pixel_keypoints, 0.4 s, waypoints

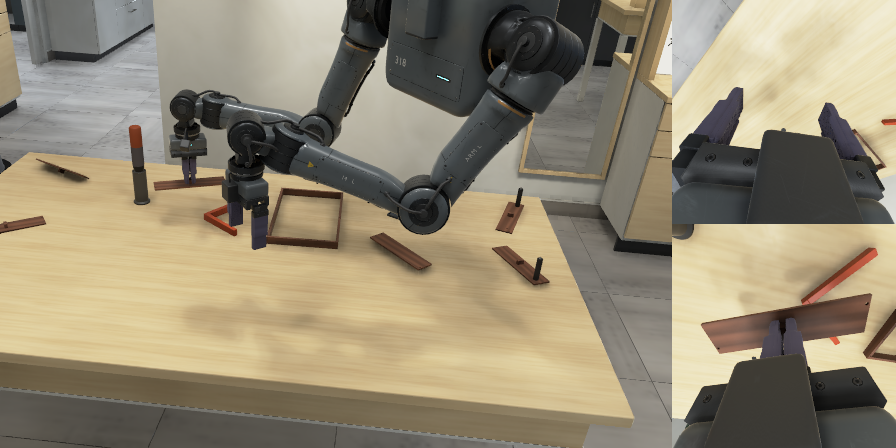R -404 -127 1778, -6 88 48, 95 -10 30, 7. L -178 13 1290, -6 88 48, -54 -43 72, 94. Base. Camera 893, 6 -88 -48

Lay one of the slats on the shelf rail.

R352369500351431501358430500 L410427500399491500424528500 B408576460
